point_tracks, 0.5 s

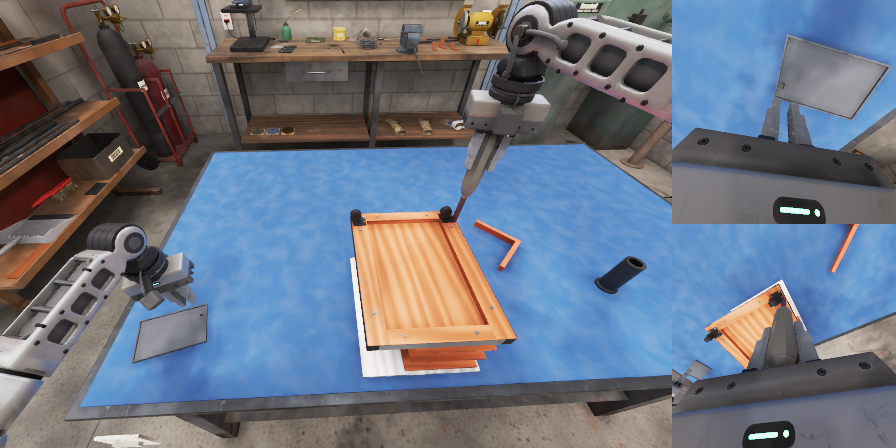R 275 -117 509, 0 70 71, 98 15 -15, 29. L -336 168 597, 13 67 74, -94 32 -13, 12. Base. Head 0 45. Camera 1366, 0 -71 -71
0: (508.4, 96.1, 0.423)
1: (465.8, 160.1, 0.512)
2: (492.8, 163.2, 0.505)
10: (151.2, 269.3, 0.509)
11: (178.1, 300.6, 0.595)
12: (192.5, 295.5, 0.599)
base: (0.000, 0.000, 0.000)
head: (-0.001, 0.785)

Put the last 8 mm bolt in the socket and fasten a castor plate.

0: (506.1, 101.6, 0.431)
1: (472.4, 165.0, 0.516)
2: (483.3, 166.3, 0.513)
10: (164.8, 273.0, 0.524)
11: (184.4, 305.0, 0.606)
12: (199.0, 299.3, 0.614)
head: (-0.003, 0.785)
